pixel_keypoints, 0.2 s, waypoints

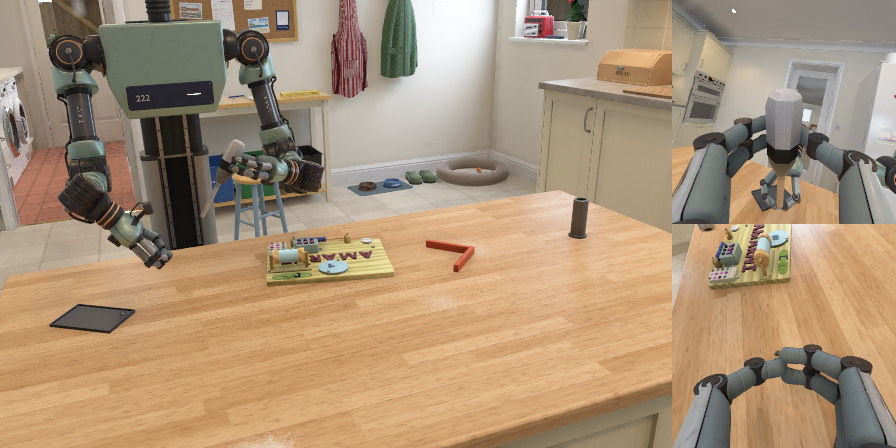R -382 80 1363, 67 60 44, 19 44 -88, 0, tips 0 -6 128, 12 4 130, -12 4 130. L -239 -146 1367, -72 -10 -68, -59 -42 69, 27, tips 0 22 144, 12 -23 146, -12 -23 146. Base. Camera 617, -4 -94 -34

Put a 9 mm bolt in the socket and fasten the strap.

R295501508342537508339546509t500501499i500499500m500499500 L437417500392399496399407504t500469484i500526490m500525491 B500500500
